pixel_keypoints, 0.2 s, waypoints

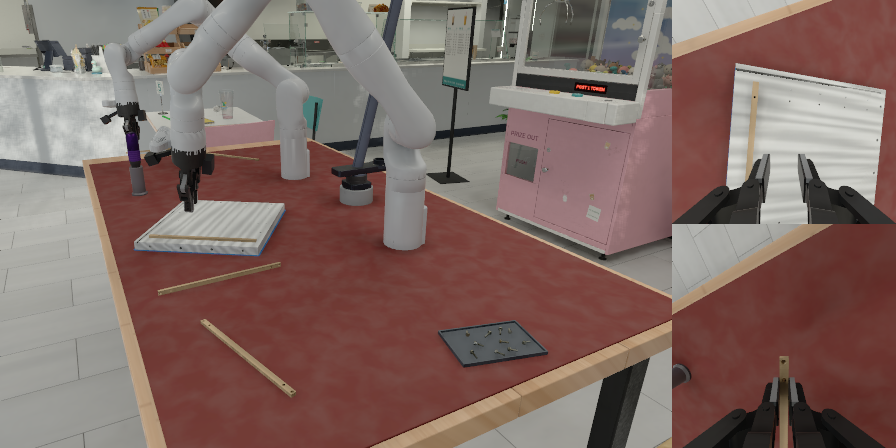R -711 -277 1777, 10 98 18, -11 -17 98, 8. L -343 -60 1189, -14 80 59, 1 -59 80, 30. Camera 489, 0 -93 -36

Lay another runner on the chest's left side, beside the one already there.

R298328492303380488306381482 L355390494356438504353460509
